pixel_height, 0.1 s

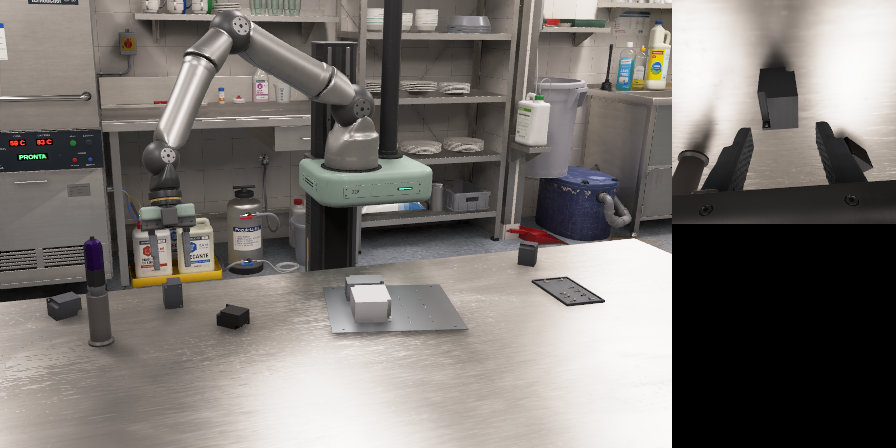R -338 502 1369, 13 94 -33, 93 0 36, 52. Base. Camera 595, 0 29 96, 100 -2 0

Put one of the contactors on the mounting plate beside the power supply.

R170272069475502491500
